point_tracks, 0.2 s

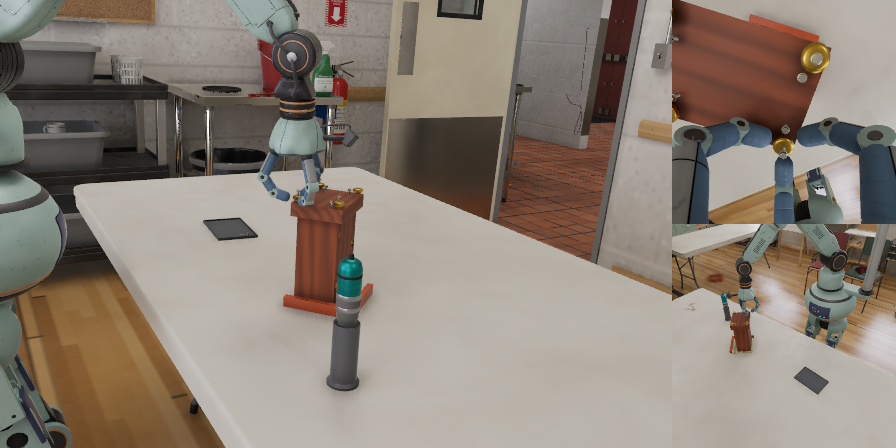R -67 -40 1129, -2 93 36, -55 29 -78, 27, tips 0 -21 133, 19 11 133, -18 10 132. Base. Camera 494, 6 -95 -29
0: (296.6, 132.7, 1.086)
1: (304.6, 196.5, 1.148)
2: (288.6, 203.7, 1.111)
3: (0.000, -0.021, 0.133)
4: (0.019, 0.011, 0.133)
5: (-0.018, 0.010, 0.132)
base: (0.000, 0.000, 0.000)

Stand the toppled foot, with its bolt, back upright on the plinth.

0: (297.2, 127.4, 1.083)
1: (305.2, 191.6, 1.145)
2: (288.9, 198.7, 1.108)
3: (0.000, -0.021, 0.132)
4: (0.020, 0.012, 0.134)
